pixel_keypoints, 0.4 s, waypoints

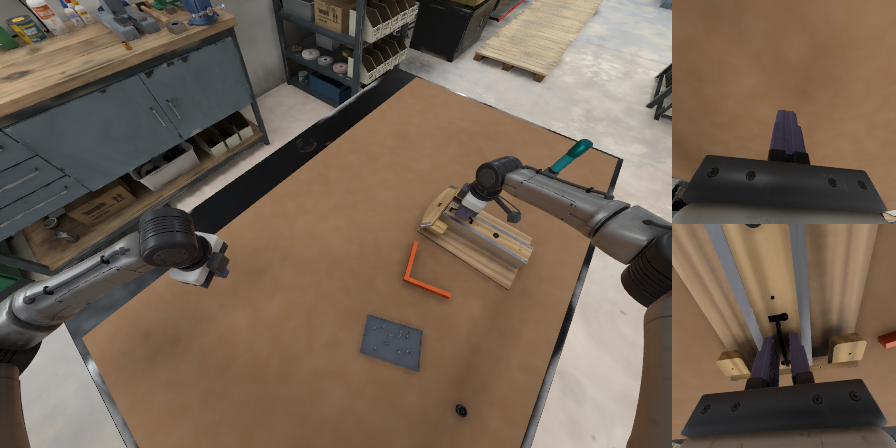R 400 -37 704, 0 50 86, -65 66 -39, 16. L -269 109 514, 1 50 86, 20 -85 49, 0. Base. Head 0 60. Camera 660, 0 -50 -87

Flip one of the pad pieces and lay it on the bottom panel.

R659427432 L352538500385561503379578497 B500500500 E500500
